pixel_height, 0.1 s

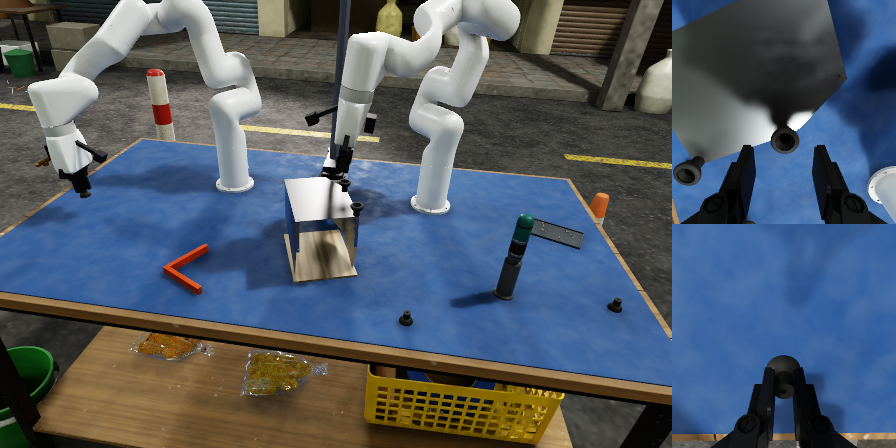R -710 601 1142, 9 100 -2, -16 -1 -99, 14. L 37 438 1004, -12 99 2, 15 0 99, 46. Camera 705, 2 53 85, 100 -4 0

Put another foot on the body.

R091175133497500483486 L342148292503500517500
